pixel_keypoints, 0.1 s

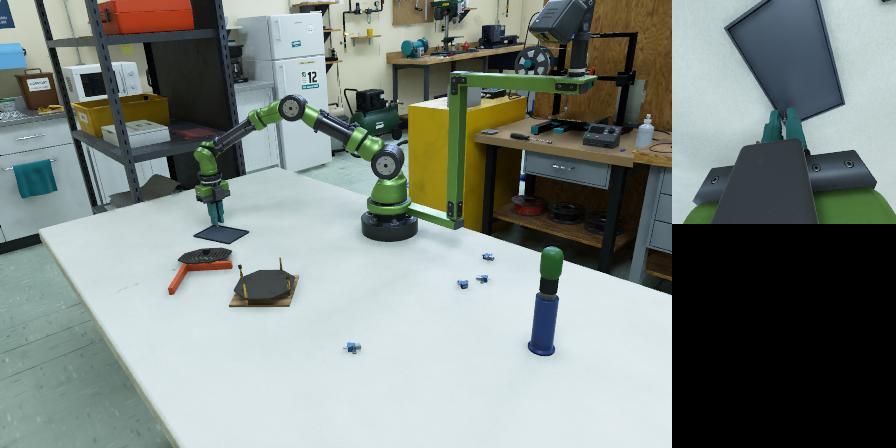R -382 -14 1556, 6 92 38, -72 31 -63, 11. Camera 590, -6 -92 -38

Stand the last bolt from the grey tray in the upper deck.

R375443502385494502377498502
